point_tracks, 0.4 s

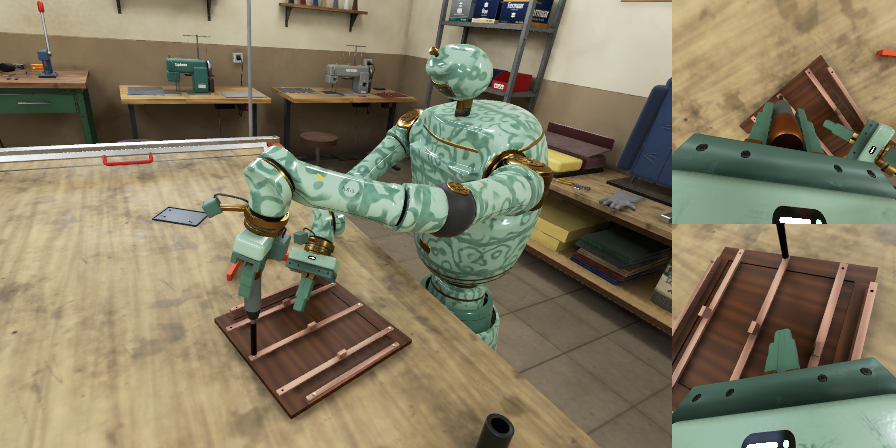R -81 181 879, -30 91 -28, -94 -22 28, 0. L -149 103 690, -28 83 48, 23 -43 87, 30. Base. Camera 598, 8 -89 -45
0: (315.4, 254.2, 0.913)
1: (302.7, 306.1, 0.877)
2: (294.5, 303.6, 0.882)
10: (262.8, 225.5, 0.632)
11: (255.1, 274.6, 0.712)
12: (243.0, 290.8, 0.668)
base: (0.000, 0.000, 0.000)

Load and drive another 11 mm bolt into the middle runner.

0: (315.3, 254.1, 0.913)
1: (302.7, 306.0, 0.877)
2: (294.4, 303.5, 0.882)
10: (264.4, 226.6, 0.632)
11: (252.8, 280.2, 0.699)
12: (247.9, 286.8, 0.681)
